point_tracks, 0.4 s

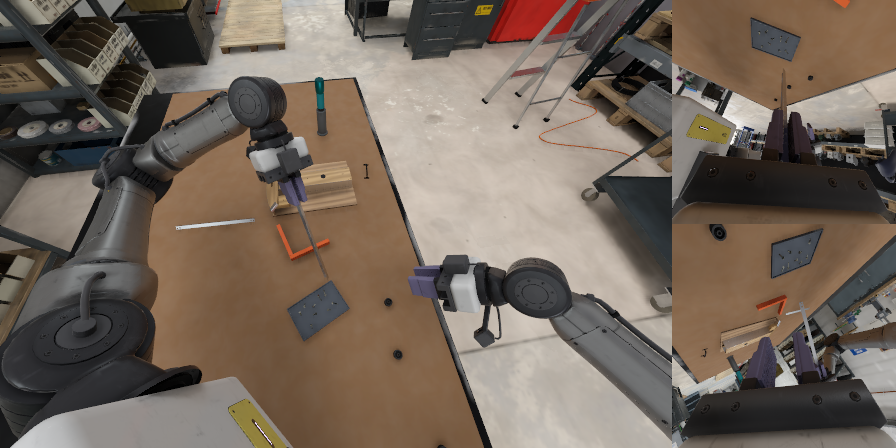R 166 113 447, -74 12 67, -58 40 -71, 24. L -80 -55 452, 27 85 46, 78 -47 41, 7. Base. Head 40 60. Camera 666, 0 -50 -87
0: (490.7, 282.8, 0.367)
1: (421.8, 273.5, 0.463)
2: (414.8, 286.4, 0.432)
10: (271.1, 134.3, 0.397)
11: (300.7, 192.8, 0.458)
12: (289.0, 198.6, 0.447)
base: (0.000, 0.000, 0.000)
head: (0.697, 1.048)

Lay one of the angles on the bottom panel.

0: (490.7, 282.9, 0.367)
1: (421.8, 273.5, 0.463)
2: (414.9, 286.4, 0.432)
10: (317.6, 144.6, 0.413)
11: (343.0, 202.5, 0.454)
12: (334.2, 206.4, 0.450)
head: (0.695, 1.048)
